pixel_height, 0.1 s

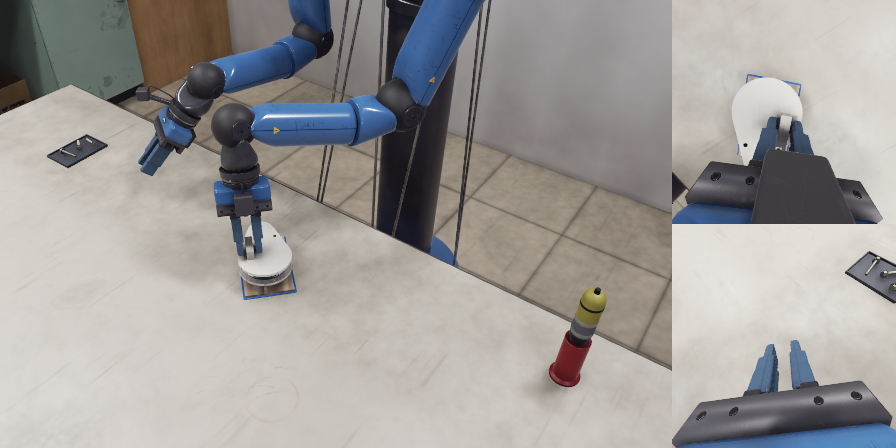R -397 751 1082, -62 75 -24, -37 0 93, 21. L -155 751 828, 6 96 -26, -98 0 -20, 22. Base. Camera 818, 0 65 76, 100 0 0

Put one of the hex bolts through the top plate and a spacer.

R145163066500501499500 L249242071 B500500500
